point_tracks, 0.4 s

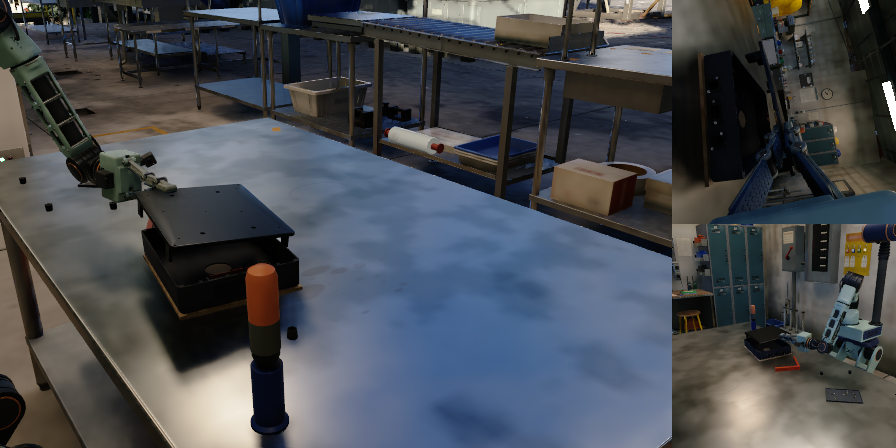R -325 -61 1216, 76 25 -60, 6 -95 -32, 4. Base. Camera 532, -1 -92 -38
0: (129.0, 177.9, 1.288)
1: (165.0, 196.9, 1.220)
2: (164.7, 184.6, 1.212)
base: (0.000, 0.000, 0.000)

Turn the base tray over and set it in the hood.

0: (129.4, 187.5, 1.291)
1: (165.1, 203.8, 1.221)
2: (164.9, 193.5, 1.215)
